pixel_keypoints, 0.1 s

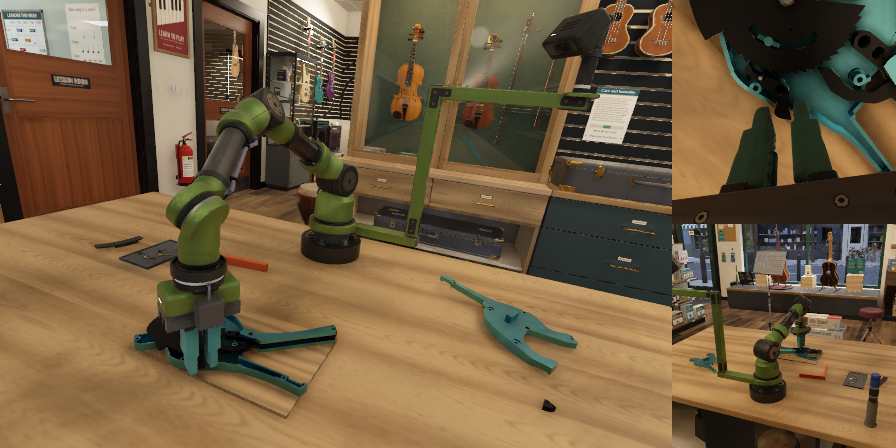R -193 192 490, -11 95 31, 78 -11 62, 17. Camera 388, 9 -94 -31

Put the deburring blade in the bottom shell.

R368572490
